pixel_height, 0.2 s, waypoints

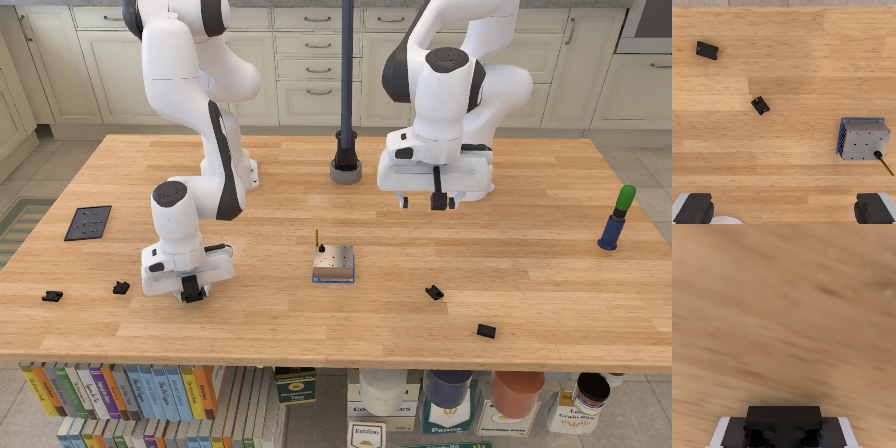R -332 868 872, 0 100 0, 95 0 32, 38. L 177 582 831, 0 100 0, -100 0 3, 80. Camera 894, 0 61 79, 100 0 0

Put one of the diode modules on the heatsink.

R202284044500515500490 L428201312
